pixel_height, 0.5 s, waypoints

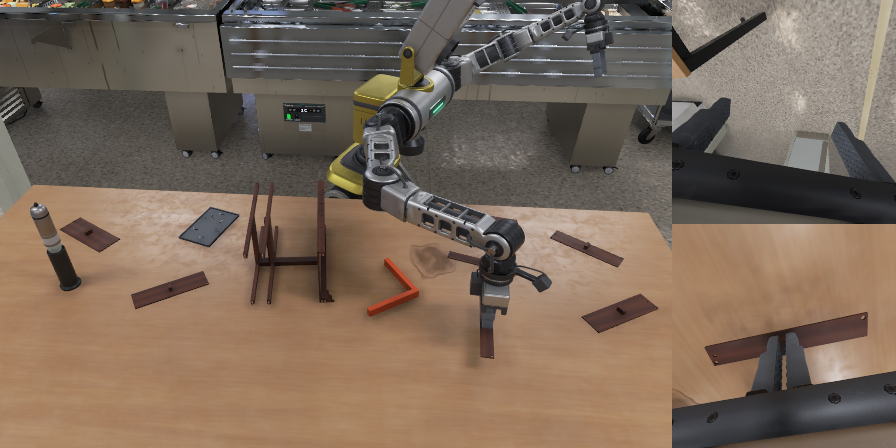R 299 829 749, 2 100 -2, -20 -2 -98, 7. L 834 665 1646, 22 90 -38, 52 22 82, 110. Base. Camera 888, -1 61 79, 100 1 0

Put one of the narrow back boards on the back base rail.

R542251232475557473494 L600070223
